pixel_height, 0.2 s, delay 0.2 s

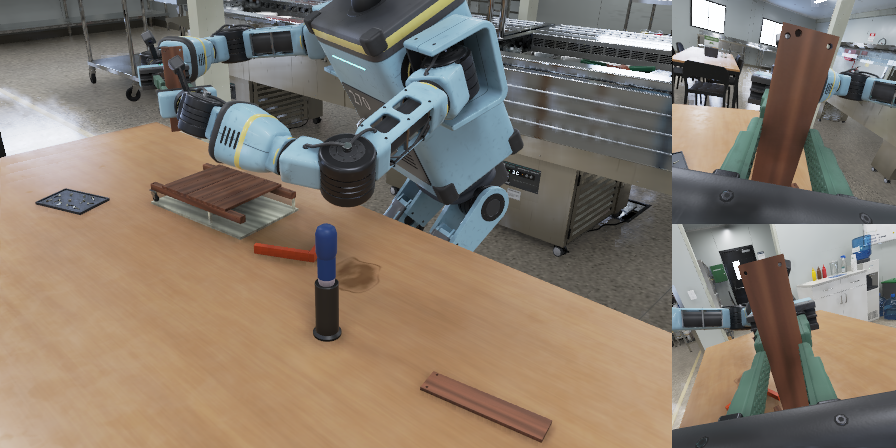R -360 320 1341, 41 0 -91, -91 0 -41, 30. L -339 321 1296, -41 0 91, 91 0 41, 42. Base. Camera 619, 0 44 90, 100 0 0

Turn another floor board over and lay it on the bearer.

R172085299500500500500 L177090297500500500492 B500500500
